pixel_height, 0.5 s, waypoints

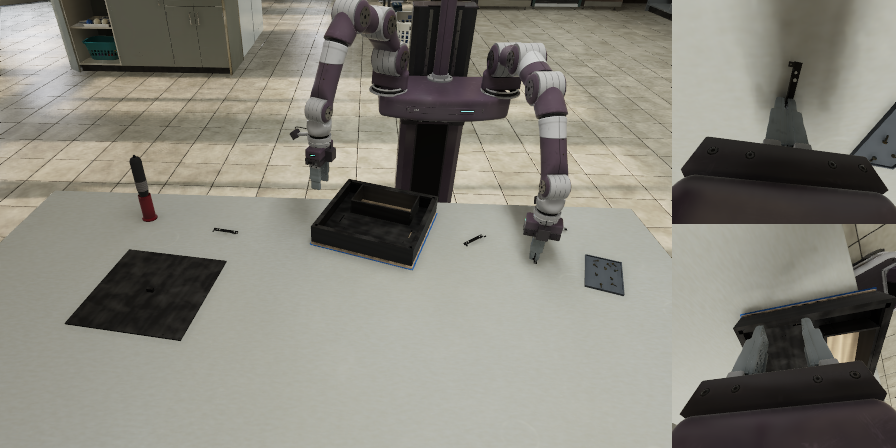R -47 720 1282, 0 100 0, 40 0 92, 46. L 575 861 1105, -1 100 0, 95 0 -32, 2. Base. Camera 877, 0 56 83, 100 0 0

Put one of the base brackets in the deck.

R311184144499496500470 L535248033500500500501 B500500500
